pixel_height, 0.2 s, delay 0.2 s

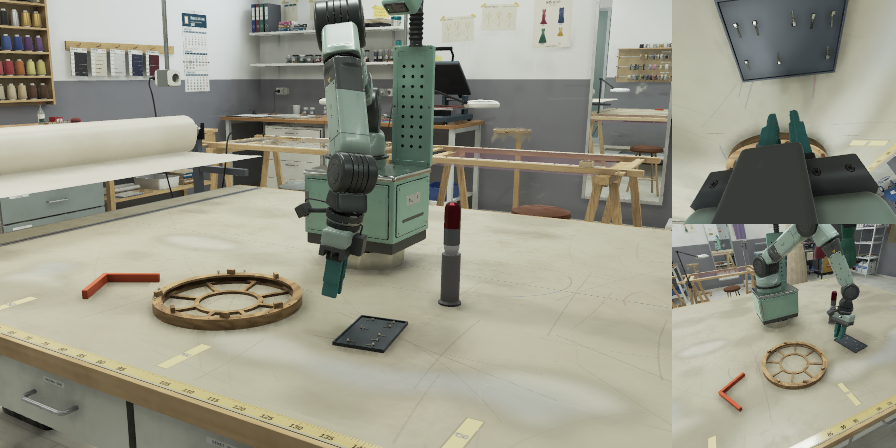R -8 390 1207, -17 98 5, -30 0 -95, 18. Camera 465, 0 22 98, 100 0 0

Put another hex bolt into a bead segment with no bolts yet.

R358309038494504482499
